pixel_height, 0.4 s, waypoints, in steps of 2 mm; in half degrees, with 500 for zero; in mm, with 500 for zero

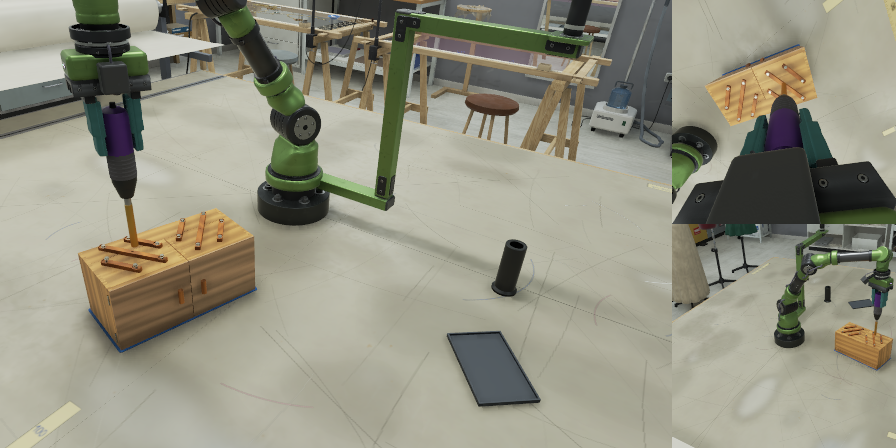R -283 278 663, 1 100 -2, -83 0 -55, 37. Camera 1348, 3 51 86, 100 -6 0

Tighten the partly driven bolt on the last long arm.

R149145536500500500490
